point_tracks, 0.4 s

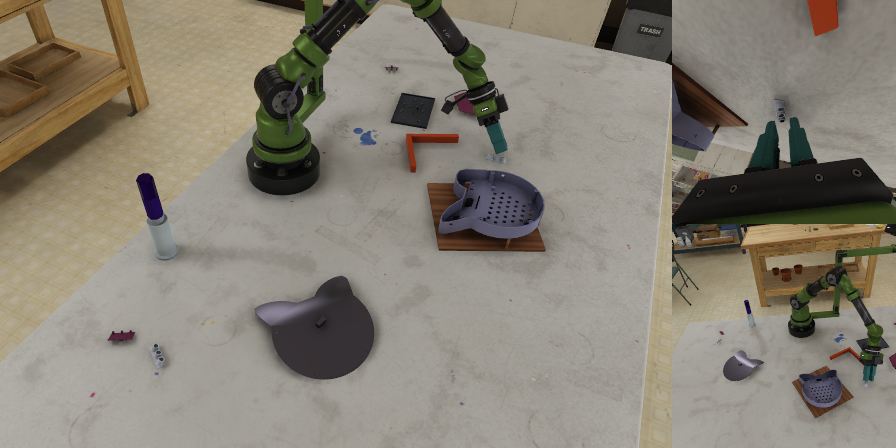R 397 -189 1303, 42 86 29, 25 -41 88, 18. Camera 811, 1 -71 -70
0: (482.5, 98.6, 1.269)
1: (499.4, 147.0, 1.286)
2: (499.2, 142.5, 1.320)

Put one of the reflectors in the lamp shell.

0: (482.4, 104.0, 1.275)
1: (499.6, 152.0, 1.291)
2: (499.4, 147.5, 1.325)
